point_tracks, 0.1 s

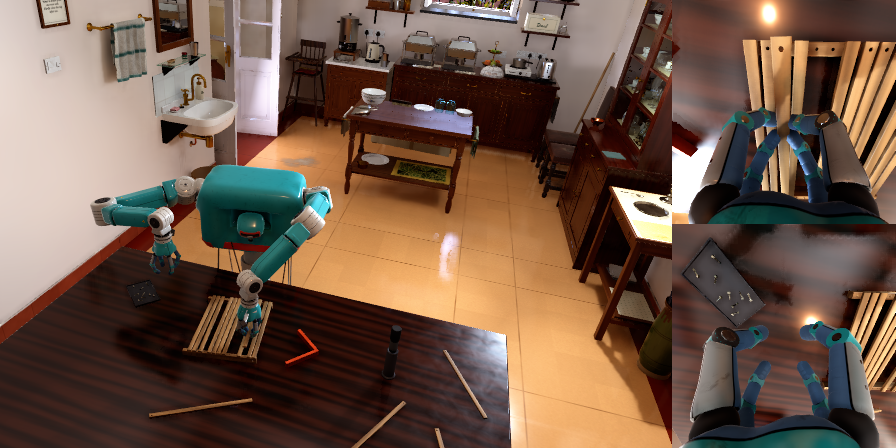R -641 166 1924, -7 87 49, 66 41 -62, 50, tips 0 -31 123, 32 0 123, 0 32 123, -32 0 123. L -309 386 1809, -9 88 46, -75 24 -62, 12, tips 0 12 120, 15 0 121, 0 -13 120, -11 0 120. Base. Camera 2069, 8 -87 -49
0: (162.4, 240.0, 1.865)
1: (161.3, 262.8, 1.946)
2: (169.6, 271.3, 1.902)
3: (0.000, -0.031, 0.123)
4: (0.032, 0.000, 0.123)
5: (0.000, 0.032, 0.123)
6: (-0.032, 0.000, 0.123)
10: (248.4, 304.1, 1.754)
11: (244.3, 333.2, 1.799)
12: (251.8, 329.8, 1.819)
13: (0.000, 0.012, 0.120)
14: (0.015, 0.000, 0.121)
15: (0.000, -0.013, 0.120)
16: (-0.011, 0.000, 0.120)
base: (0.000, 0.000, 0.000)

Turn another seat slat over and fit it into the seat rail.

0: (162.4, 240.0, 1.865)
1: (161.2, 262.7, 1.946)
2: (169.7, 271.4, 1.902)
4: (0.031, 0.000, 0.123)
10: (248.4, 307.2, 1.761)
11: (244.1, 336.4, 1.805)
12: (251.9, 332.9, 1.825)
13: (0.000, 0.013, 0.120)
14: (0.015, 0.002, 0.121)
15: (-0.002, -0.013, 0.120)
16: (-0.009, 0.003, 0.119)
